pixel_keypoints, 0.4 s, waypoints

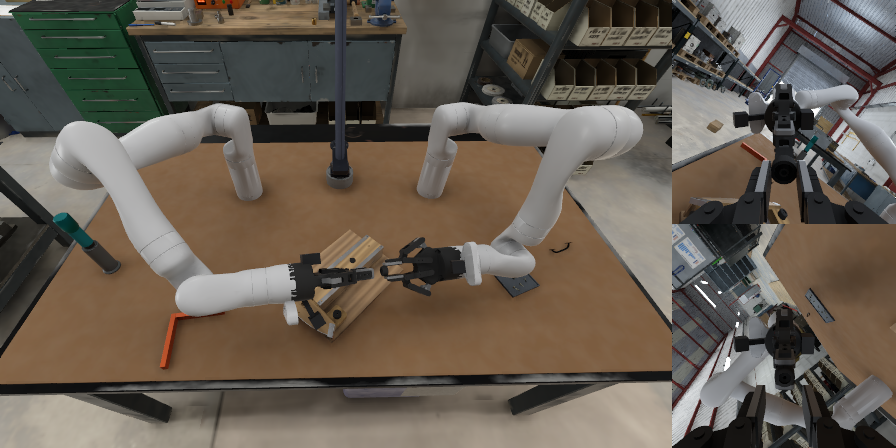R 49 105 637, 96 -8 26, -25 9 96, 31. L 129 99 660, -96 7 -25, -9 -99 7, 21. Camera 772, 0 -65 -76

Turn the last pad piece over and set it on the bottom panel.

R482581517540572516532570514 L606558500557554500559579500
